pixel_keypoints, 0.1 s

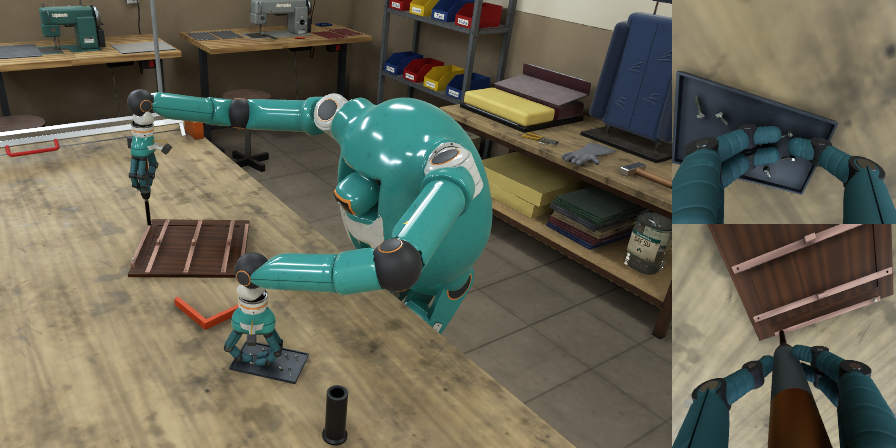R -543 -115 1745, -8 90 43, -22 40 -89, 18, tips 0 -18 143, 12 16 144, -12 20 145. L -177 299 1319, -5 88 47, -100 -4 -3, 7, tips 0 12 129, 12 -11 130, -12 -12 130. Base. Camera 890, 5 -88 -47

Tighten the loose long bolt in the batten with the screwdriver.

R308386504313443500309447508t500526487i500481492m500477491 L416638500411705500423705500t500500500m500500500 B500500500
